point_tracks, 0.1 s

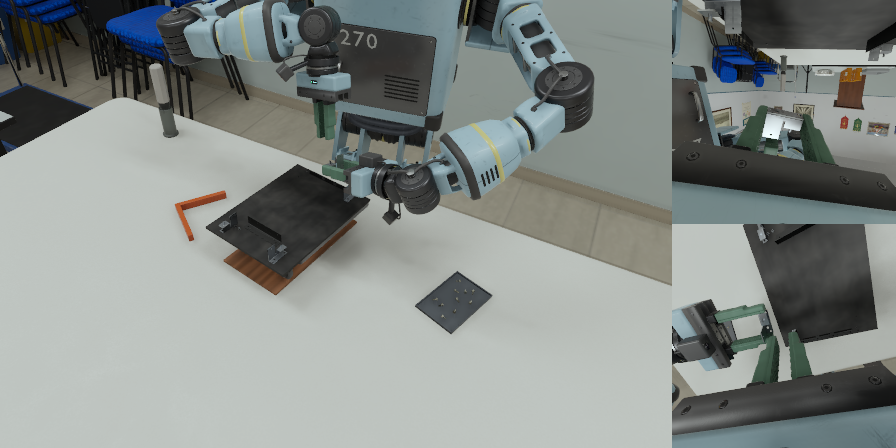R -22 -191 1024, 4 90 44, -71 -28 64, 14. L 1 -118 1026, -71 -26 65, -70 31 -64, 42. Base. Camera 826, 3 -74 -67
0: (321.5, 72.3, 0.971)
1: (330.4, 132.9, 1.013)
2: (319.1, 130.3, 1.035)
10: (379.5, 178.4, 0.948)
11: (324.9, 170.2, 1.006)
12: (345.6, 163.4, 1.046)
base: (0.000, 0.000, 0.000)

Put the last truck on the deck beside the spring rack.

0: (321.7, 72.2, 0.971)
1: (330.6, 132.8, 1.013)
2: (319.2, 130.2, 1.035)
10: (369.4, 175.4, 0.961)
11: (317.6, 166.6, 1.022)
12: (334.9, 160.4, 1.054)
